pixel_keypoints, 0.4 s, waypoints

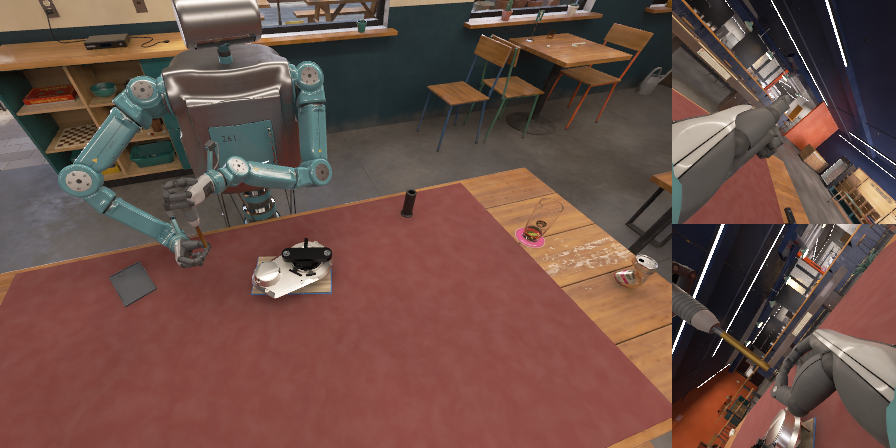R -366 84 909, 98 -7 -18, -9 68 -73, 0, tips 19 40 106, 20 53 107, 7 46 63. L -428 -64 735, -93 17 -34, -37 -60 71, 0, tips 66 -95 80, 21 -44 78, 5 -44 77. Base. Camera 850, 1 -70 -71

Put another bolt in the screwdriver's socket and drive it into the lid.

R338542497t501505497i500496498m500500500 L372447499319455500318462500t498499500i501500494m501499496 B500500500
